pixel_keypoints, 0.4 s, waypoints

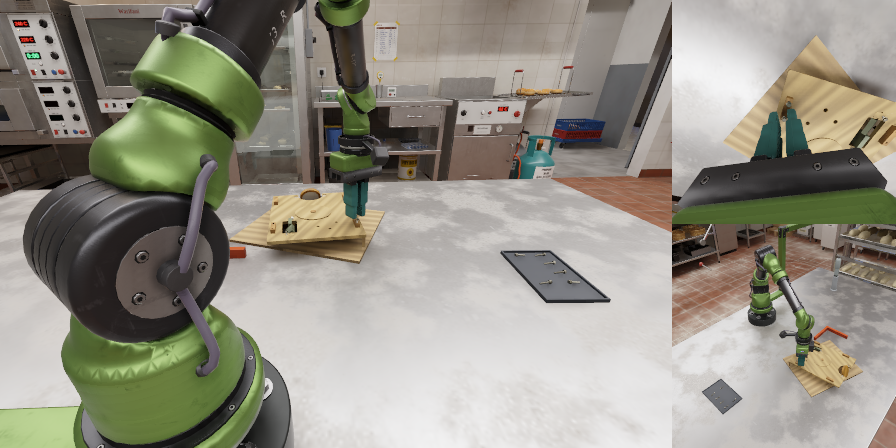R 41 -29 651, 1 91 42, -83 25 -51, 12. Camera 314, -1 -90 -43

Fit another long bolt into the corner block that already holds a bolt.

R519390497524472504512480491
